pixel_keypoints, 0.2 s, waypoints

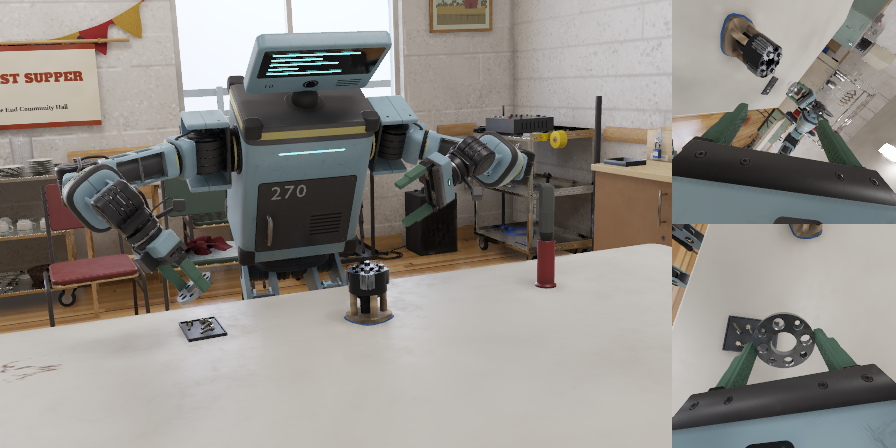R -277 118 1357, 58 74 35, 61 -10 -79, 80. L 149 -46 1518, -78 52 -34, -20 -73 -65, 96. Base. Camera 1247, -5 -98 -20

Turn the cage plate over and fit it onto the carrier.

R334513513371572511391567516 L605433498559433498563499499
